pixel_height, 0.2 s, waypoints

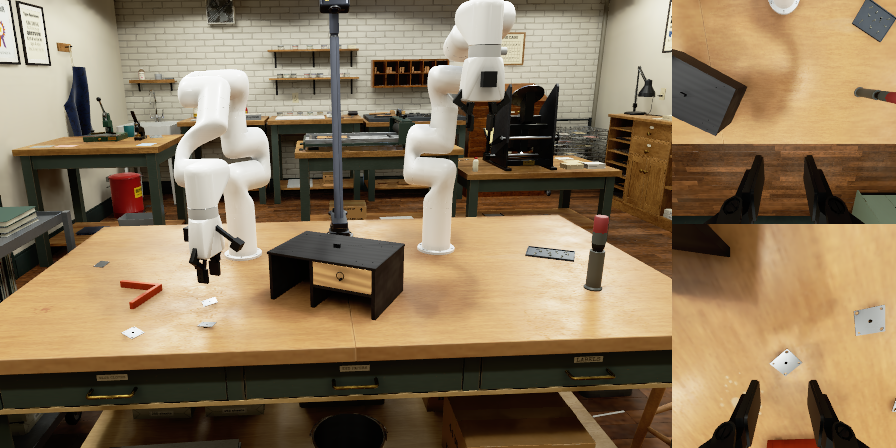R -343 492 1294, 0 100 1, -33 1 -94, 48. L 355 115 1313, 0 100 0, 100 0 4, 40. Camera 585, 0 27 96, 100 1 0

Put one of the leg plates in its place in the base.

R207277074499502500500 L479120470500500500500
